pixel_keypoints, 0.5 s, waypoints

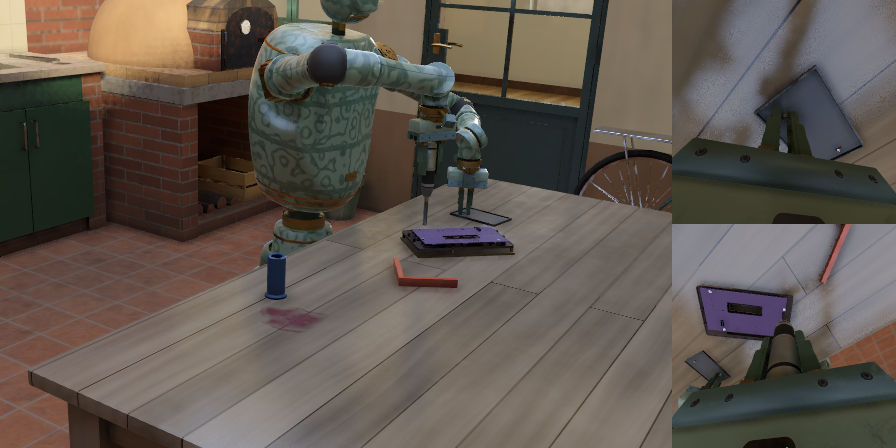R 224 -133 2014, -4 95 30, -84 13 -52, 31. L 368 -40 2402, -5 95 31, 100 6 -3, 11. Base. Camera 692, 5 -95 -30

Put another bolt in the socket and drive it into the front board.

R595343500598415499585417501 L630419498631479498621478498 B500500500
